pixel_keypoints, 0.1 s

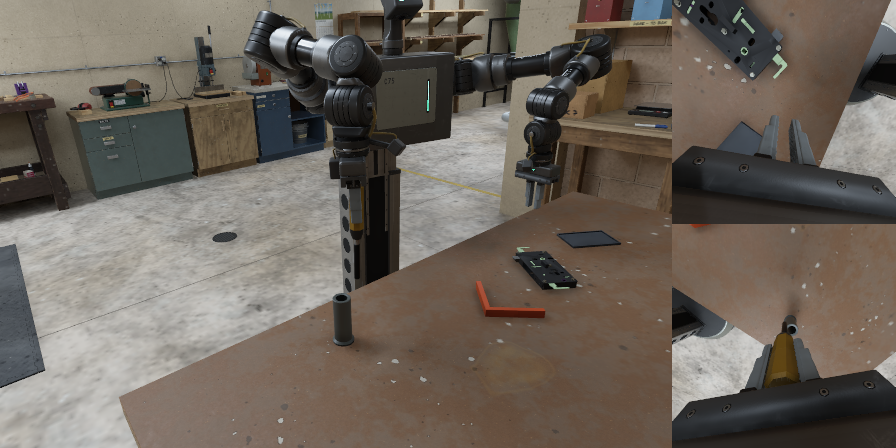R 41 -21 890, 8 92 39, -6 39 -92, 28. L 578 -61 1318, 5 92 39, -57 -29 77, 16. Base. Camera 624, -5 -92 -39

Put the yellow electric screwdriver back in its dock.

R502400494506486480505493508 L700408500 B500500500
